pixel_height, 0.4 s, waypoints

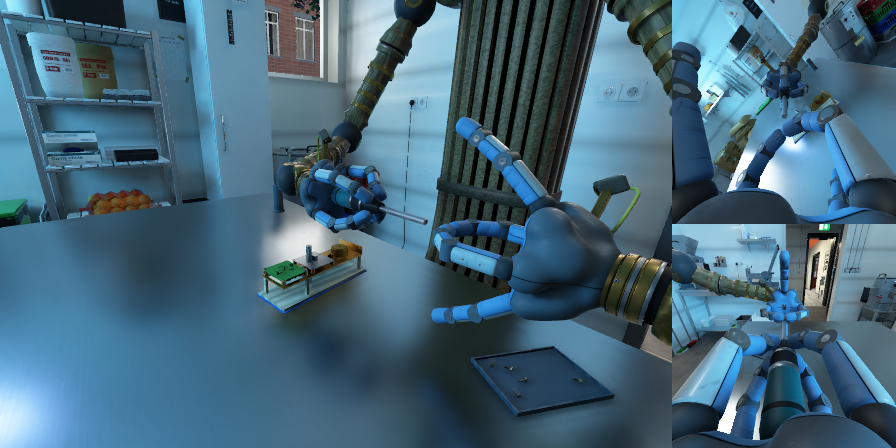R 63 138 528, 60 1 -80, -57 71 -42, 25, tips 0 -21 178, 21 0 178, 0 23 178, -23 -1 178. L 154 139 403, -60 0 80, 80 0 60, 0, tips 0 9 163, 134 0 166, 0 -10 163, -135 0 166. Base. Camera 345, 0 32 95, 100 -1 0

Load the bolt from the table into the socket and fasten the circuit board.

R369203207500500501485t496527482i464499473m500460470r541500469 L429223206t500490491i490500506m500516487r511500507 B500500500
